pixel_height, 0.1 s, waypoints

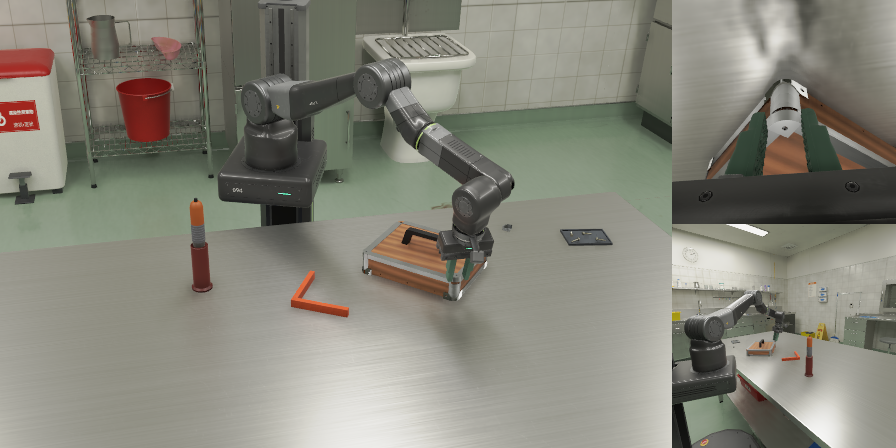R 285 933 1532, -4 96 27, -98 1 -18, 27. Base. Camera 1005, 1 47 88, 100 -1 0

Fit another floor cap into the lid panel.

R455275067499506499498 B500500500
